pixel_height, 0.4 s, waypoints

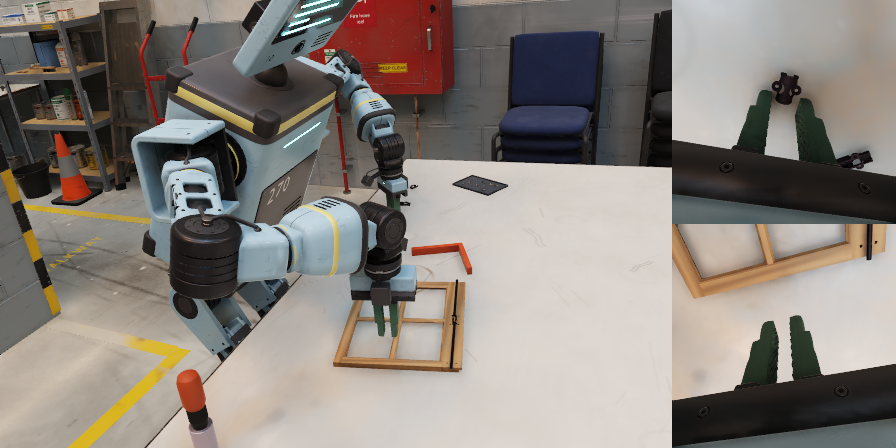R 22 642 916, 0 100 0, 98 0 -22, 13. L 88 742 1629, 0 100 0, -33 0 94, 24. Base. Camera 755, -5 42 91, 99 11 0

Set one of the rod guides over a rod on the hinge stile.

R387327113 L394214012500500500495 B500500500
